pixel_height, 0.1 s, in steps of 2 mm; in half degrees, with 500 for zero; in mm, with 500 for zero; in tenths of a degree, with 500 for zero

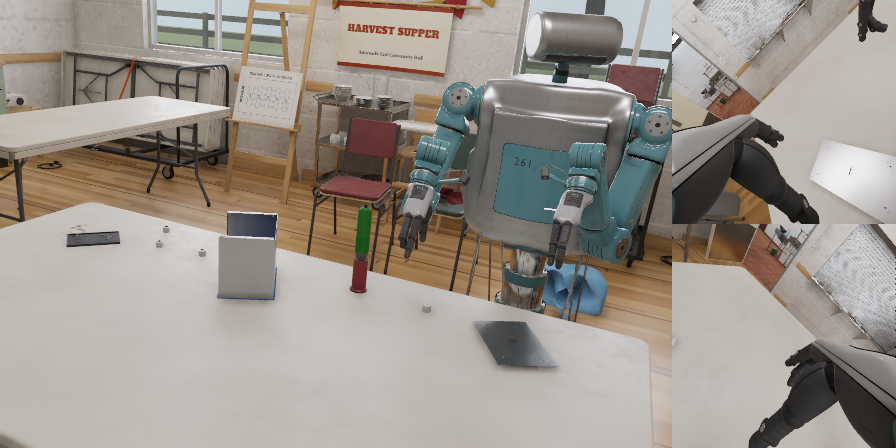R 213 487 1283, 0 100 0, -44 0 -90, 84, tips 15 -12 123, 18 105 124, 4 69 115. L 518 462 1228, 0 100 1, 45 -1 89, 96, tips 15 12 123, 21 -106 124, 4 -106 125. Base. Camera 1459, 2 33 94, 100 -7 0

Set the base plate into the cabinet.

R414244486500500500487t500500500i498500500m502475460 L556251499500500500500
